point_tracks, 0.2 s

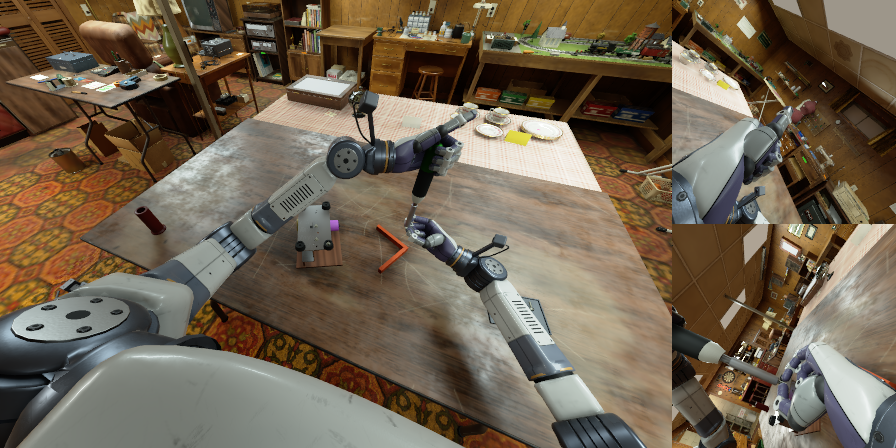R 176 11 606, -98 -14 -14, 0 -71 70, 0, tips 18 38 106, 19 57 108, 6 45 62, -10 43 56, -22 42 51. L 236 -107 405, 80 48 -37, -60 63 -48, 0, tips 65 -95 79, 22 -35 62, 5 -32 64, -11 -30 63, -28 -41 73. Base. Head 22 49. Camera 649, 0 -65 -76
0: (444.7, 233.7, 0.623)
1: (403.4, 230.2, 0.599)
2: (401.8, 224.6, 0.613)
3: (0.018, 0.038, 0.106)
4: (0.019, 0.057, 0.108)
5: (0.006, 0.045, 0.062)
6: (-0.010, 0.043, 0.056)
7: (-0.022, 0.042, 0.051)
10: (407.7, 137.4, 0.449)
11: (468.7, 164.2, 0.400)
12: (472.4, 158.4, 0.410)
13: (0.065, -0.095, 0.079)
14: (0.022, -0.035, 0.062)
15: (0.005, -0.032, 0.064)
16: (-0.011, -0.030, 0.063)
17: (-0.028, -0.041, 0.073)
base: (0.000, 0.000, 0.000)
head: (0.384, 0.862)

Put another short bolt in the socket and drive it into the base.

0: (447.2, 233.7, 0.623)
1: (406.3, 231.2, 0.596)
2: (404.1, 223.6, 0.615)
3: (0.018, 0.031, 0.107)
4: (0.018, 0.063, 0.108)
5: (0.006, 0.043, 0.070)
6: (-0.010, 0.042, 0.060)
7: (-0.021, 0.039, 0.055)
10: (407.8, 136.9, 0.448)
11: (468.7, 164.2, 0.400)
12: (472.4, 158.4, 0.410)
13: (0.064, -0.096, 0.080)
14: (0.022, -0.039, 0.059)
15: (0.005, -0.036, 0.058)
16: (-0.012, -0.034, 0.058)
17: (-0.028, -0.041, 0.072)
head: (0.382, 0.862)
